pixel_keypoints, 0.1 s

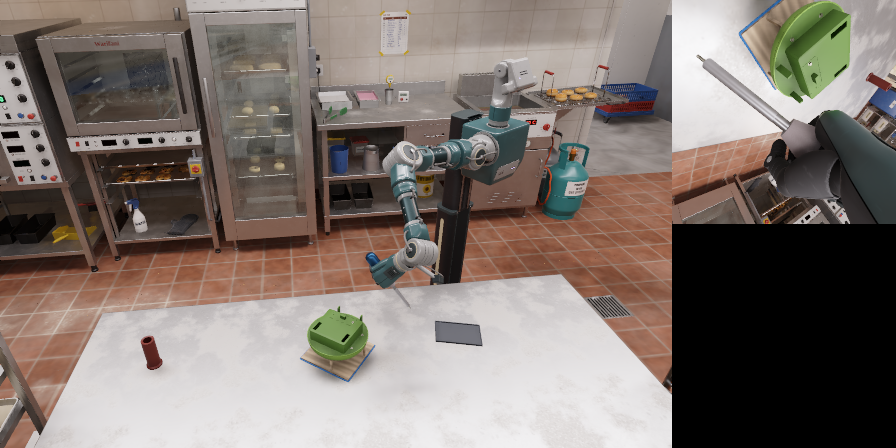R 144 151 1419, -15 -7 99, -67 74 -5, 0, tips 35 63 103, 20 36 69, 5 35 69, -9 31 65, -22 30 63. Base. Camera 1069, -2 -87 -50

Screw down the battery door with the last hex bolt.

R544577493530562492526569490t499502499i501509485m500512490r498513489l500510485 B500500500
